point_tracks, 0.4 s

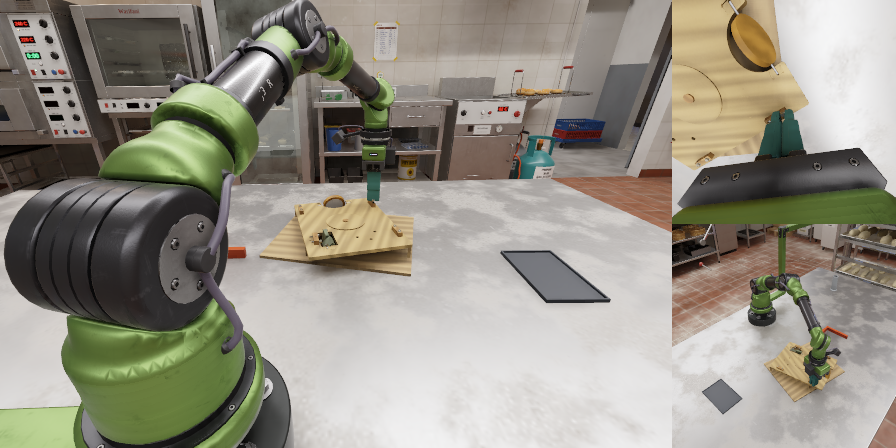R 90 -70 749, 2 90 43, 18 -42 89, 5. Camera 314, -1 -90 -43
0: (374.2, 143.2, 0.697)
1: (372.1, 195.5, 0.737)
2: (372.9, 192.0, 0.760)

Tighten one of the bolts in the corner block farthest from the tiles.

0: (374.2, 143.0, 0.698)
1: (372.2, 195.8, 0.735)
2: (372.7, 191.4, 0.763)
